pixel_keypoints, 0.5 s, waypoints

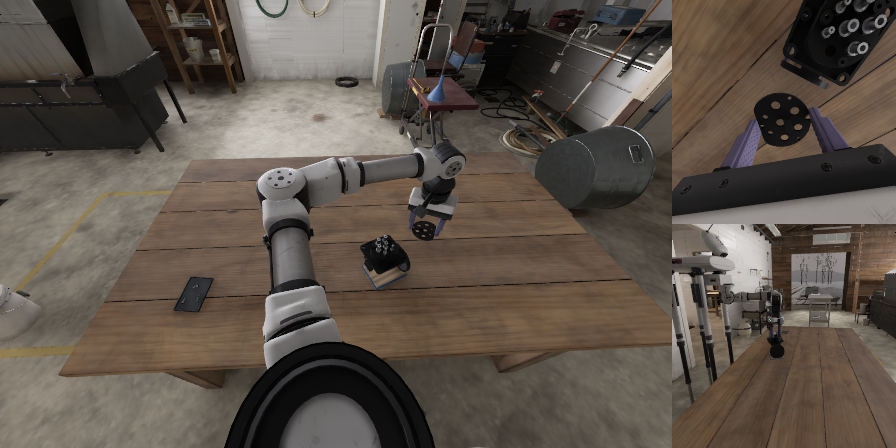R 257 11 699, 6 68 73, -90 -28 33, 63. Base. Camera 1479, 0 -67 -75

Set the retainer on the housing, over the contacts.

R570445439575509424554489452
